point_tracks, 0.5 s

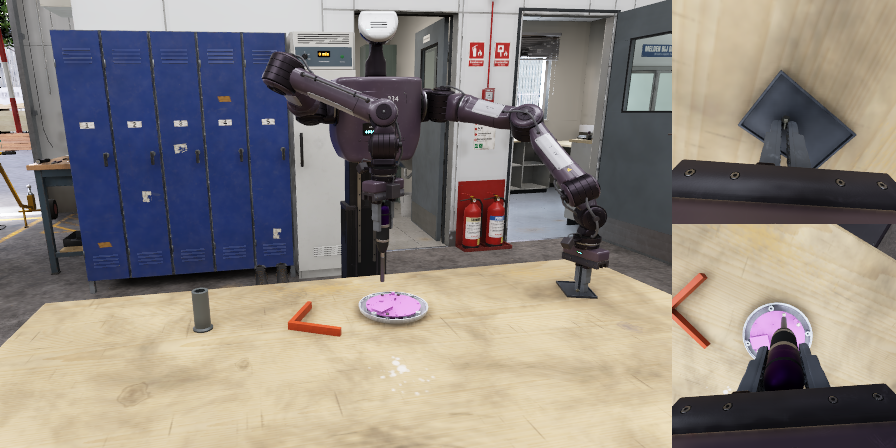R 124 3 1216, 2 97 24, 76 -17 63, 34. L 693 179 1309, 2 97 24, -41 -21 89, 6. Base. Camera 1273, -2 -97 -24
0: (382.4, 178.9, 1.188)
1: (375.0, 226.1, 1.199)
2: (389.1, 222.6, 1.233)
10: (585.2, 245.6, 1.280)
11: (576.3, 284.9, 1.320)
12: (584.4, 287.9, 1.297)
base: (0.000, 0.000, 0.000)

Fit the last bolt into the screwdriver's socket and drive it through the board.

0: (382.6, 178.5, 1.188)
1: (379.7, 224.6, 1.210)
2: (384.9, 223.3, 1.222)
10: (584.5, 246.0, 1.282)
11: (576.8, 285.6, 1.319)
12: (583.0, 287.9, 1.301)
